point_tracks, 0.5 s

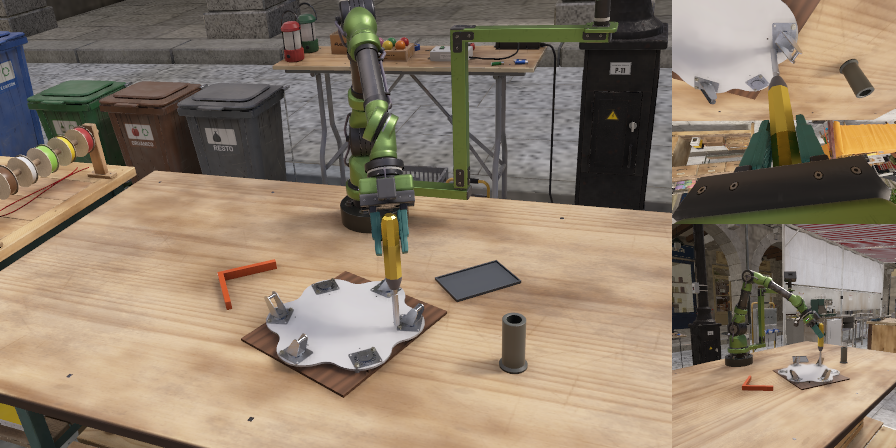R 97 41 1201, 8 98 -17, 99 -9 -7, 34. Camera 783, -10 -89 -45
0: (384.5, 179.4, 1.222)
1: (375.1, 247.6, 1.203)
2: (406.0, 244.9, 1.199)

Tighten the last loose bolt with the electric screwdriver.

0: (387.3, 175.5, 1.213)
1: (387.6, 243.3, 1.193)
2: (399.3, 242.3, 1.191)
